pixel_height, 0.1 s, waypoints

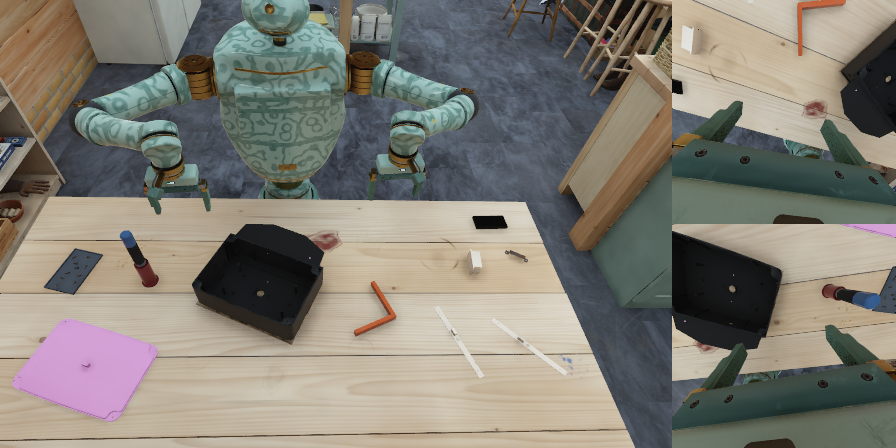R -349 773 706, 0 100 0, -99 0 -13, 110. L 186 774 777, -1 100 0, -99 -1 -14, 110. Base. Camera 1083, 3 76 65, 100 -4 0

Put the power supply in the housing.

R182206308500499500500 L392193310500500500500 B505537520
